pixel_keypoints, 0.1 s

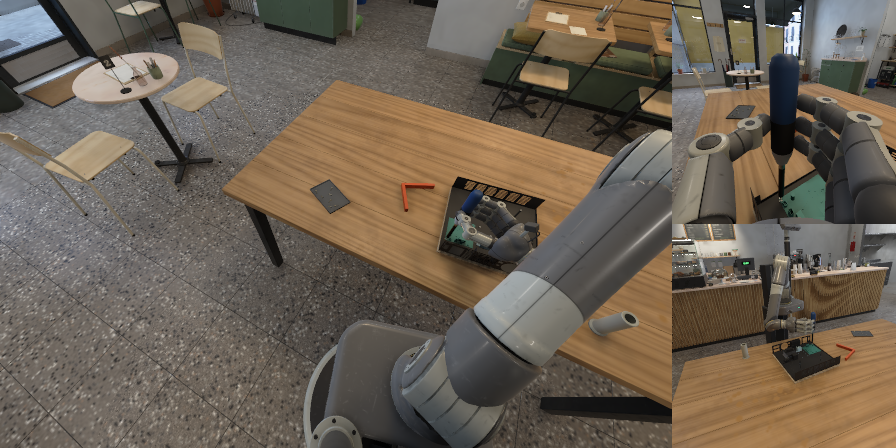R 387 -34 751, -59 -66 45, 80 -48 36, 26, tips 0 -26 176, 30 22 177, 0 22 178, -30 23 178. Base. Head 12 56. Camera 787, 0 -56 -83

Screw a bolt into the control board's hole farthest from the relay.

R667525502627486505634478498t500523491i500488496m500486495r500486495
